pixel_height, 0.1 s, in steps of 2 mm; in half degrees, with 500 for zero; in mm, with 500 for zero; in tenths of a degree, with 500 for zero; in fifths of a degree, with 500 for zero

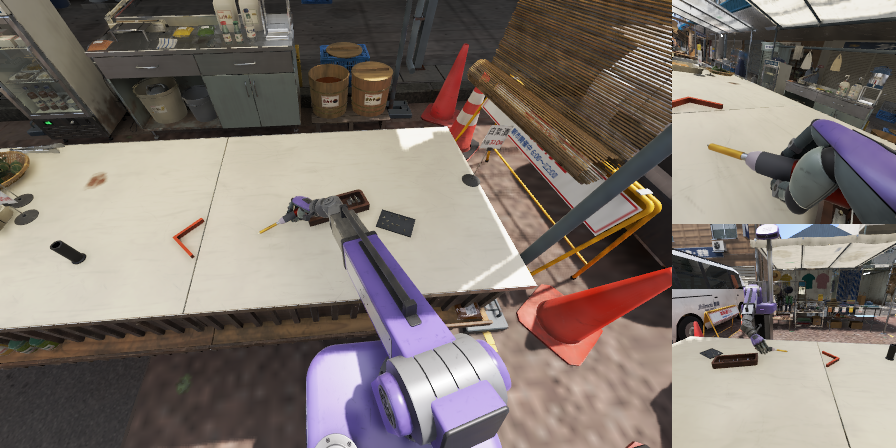R -179 828 639, -51 86 -6, -53 -26 80, 14, tips 13 32 121, 21 63 123, 4 59 121, -12 57 120, -27 59 108. Base. Head -5 54. Camera 1653, 0 81 59, 100 0 0

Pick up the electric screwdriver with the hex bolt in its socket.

R293205433506490484486t505514495i499491498m500501500l500499500 B500500500
